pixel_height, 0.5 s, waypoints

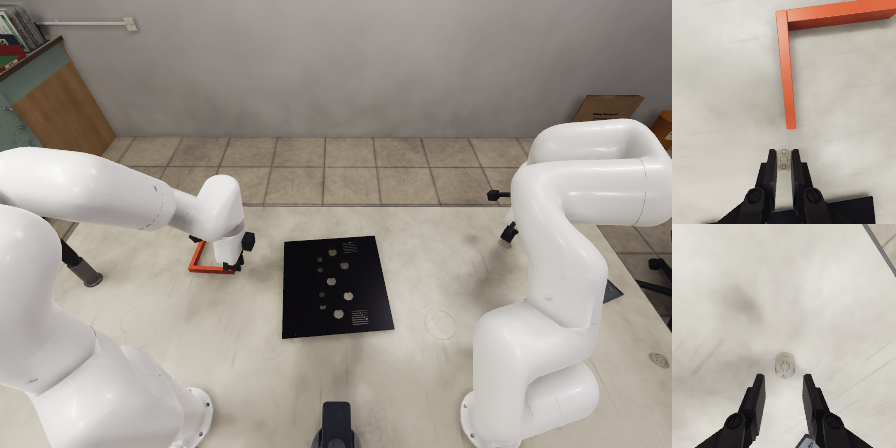R 527 741 624, 0 100 -1, 72 1 70, 39. L -272 730 505, -11 99 -1, 16 3 99, 14. Camera 806, 0 75 66, 100 0 0

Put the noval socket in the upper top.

R511230065 L275275080490566503492
